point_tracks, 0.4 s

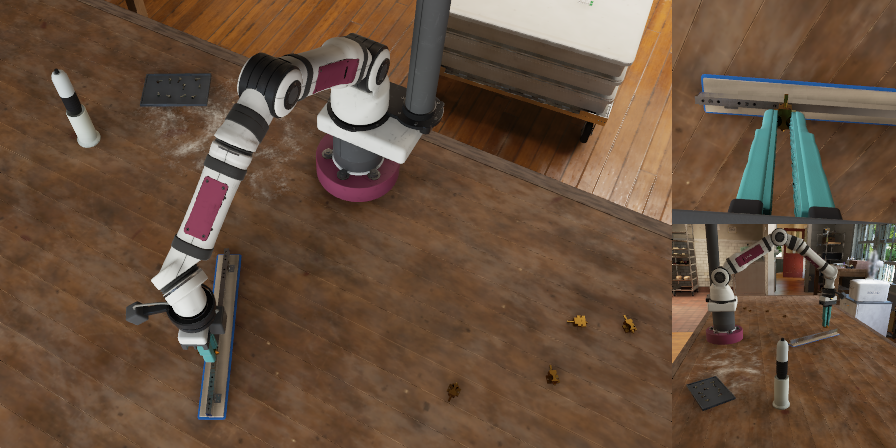R -205 205 1089, 1 54 84, 2 -84 54, 11. Camera 1848, -1 -55 -84
0: (195.8, 317.5, 0.988)
1: (208.1, 357.9, 1.080)
2: (210.3, 340.1, 1.097)

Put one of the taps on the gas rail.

0: (196.4, 318.7, 0.990)
1: (209.0, 356.0, 1.085)
2: (210.3, 344.4, 1.096)
